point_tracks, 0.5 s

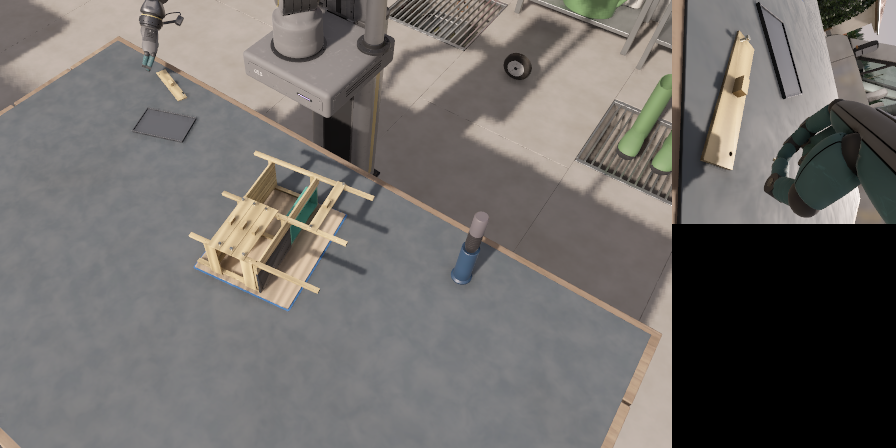R -546 -450 1694, -35 67 65, 12 72 -68, 0, tips 15 34 90, 16 46 91, 6 37 55. Base. Camera 1138, 1 -59 -81
0: (153.0, 31.2, 1.616)
1: (147.2, 66.1, 1.701)
2: (146.5, 69.8, 1.687)
3: (0.015, 0.034, 0.090)
4: (0.016, 0.046, 0.091)
5: (0.006, 0.037, 0.055)
base: (0.000, 0.000, 0.000)

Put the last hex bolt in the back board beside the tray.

0: (165.7, 26.4, 1.630)
1: (149.3, 61.2, 1.691)
2: (150.9, 64.8, 1.679)
3: (0.015, 0.036, 0.088)
4: (0.016, 0.044, 0.090)
5: (0.006, 0.037, 0.056)
